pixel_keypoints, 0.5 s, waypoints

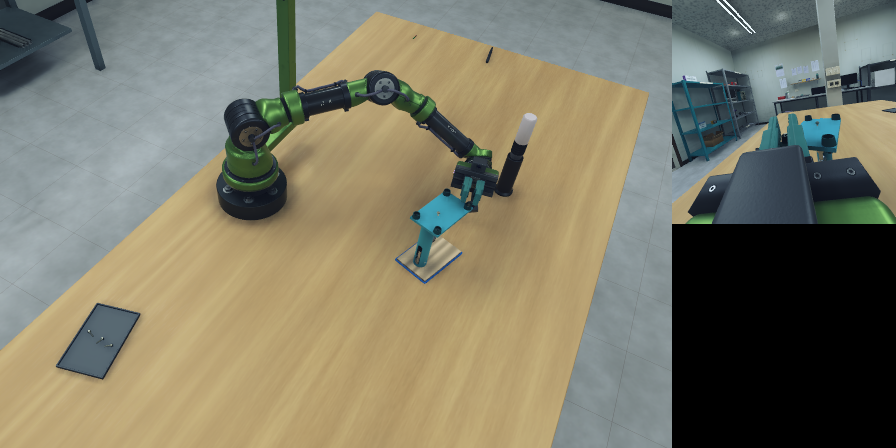R 285 -59 1158, -30 45 -84, -94 -28 19, 14. Camera 1724, 4 -68 -74

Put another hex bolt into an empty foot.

R608369416618425428607416414
